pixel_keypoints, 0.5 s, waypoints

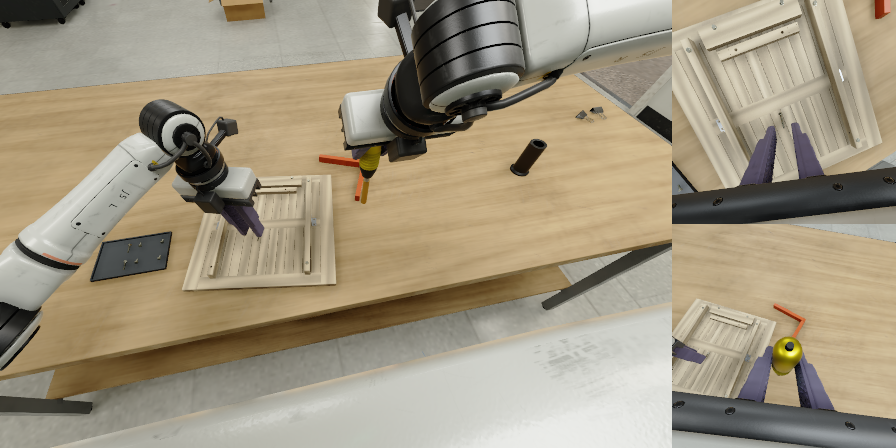R 54 -120 442, -12 -2 99, 98 -17 12, 32. L -179 10 584, 14 53 84, 97 8 -21, 24. Base. Head -12 55. Camera 540, 0 -57 -82

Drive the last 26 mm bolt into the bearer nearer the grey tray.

R559348498527387502538384494 L402446520427506516407504503 B500500500
